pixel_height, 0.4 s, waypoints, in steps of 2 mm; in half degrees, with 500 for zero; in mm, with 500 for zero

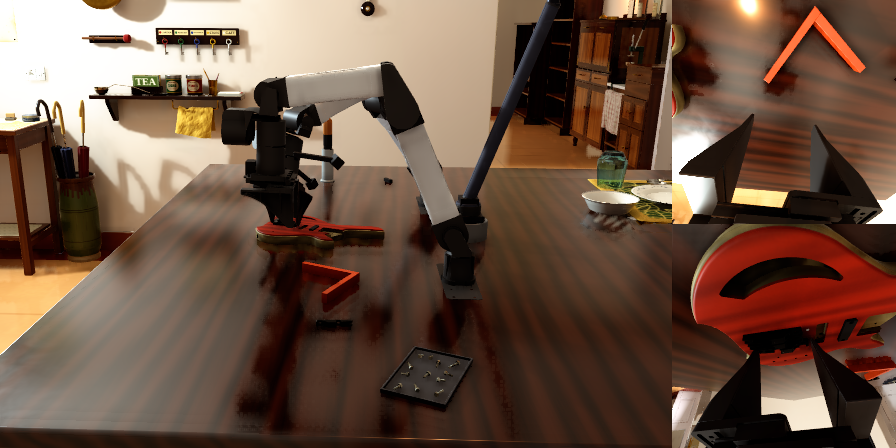R -122 464 1598, -15 90 -41, 93 -1 -36, 67. L -86 374 1306, -3 100 -2, -5 -2 -100, 75. Camera 1262, 0 28 96, 100 -1 0

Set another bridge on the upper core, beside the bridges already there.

R283217401499500501500 L291216444
